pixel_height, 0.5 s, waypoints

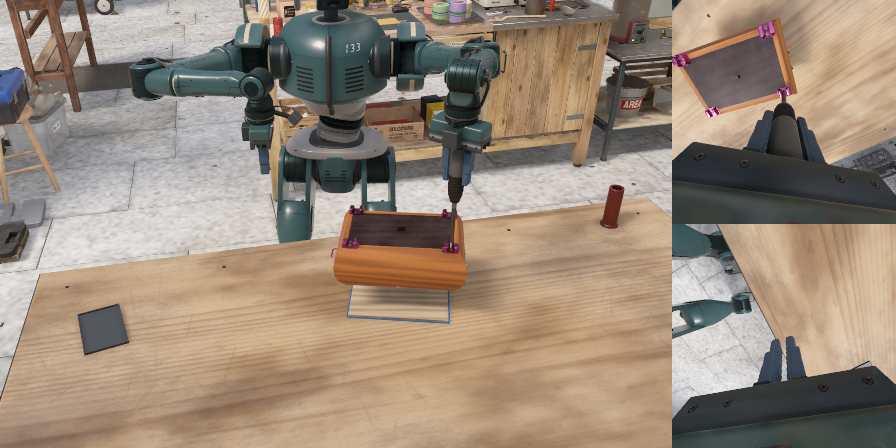R -188 722 1432, 0 100 0, 1 0 -100, 8. L 226 628 1187, 0 100 0, 81 0 -59, 32. Base. Camera 994, -1 53 85, 100 3 0

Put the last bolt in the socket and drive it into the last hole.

R264166271500500500501 L456175365500500500468 B500500500
